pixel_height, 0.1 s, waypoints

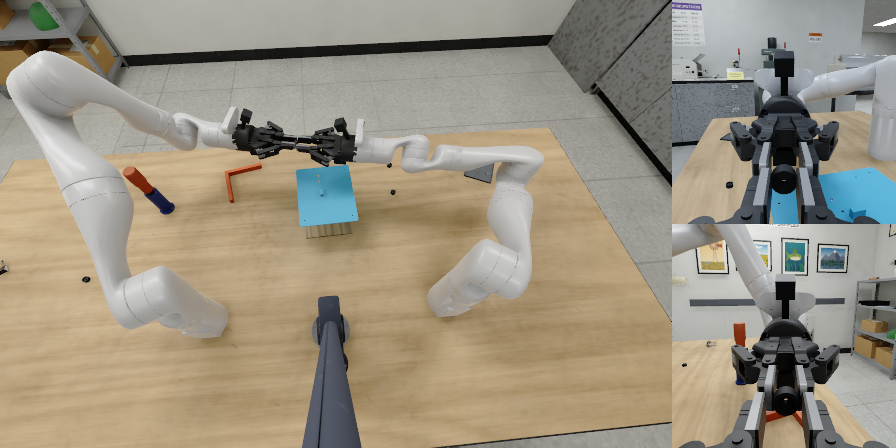R -86 587 573, -99 0 12, 12 0 99, 25. L -139 586 581, 99 0 -13, -13 0 -99, 17. Camera 807, 0 88 47, 100 0 0

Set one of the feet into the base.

R304143220500500500486 L286141221500500500494
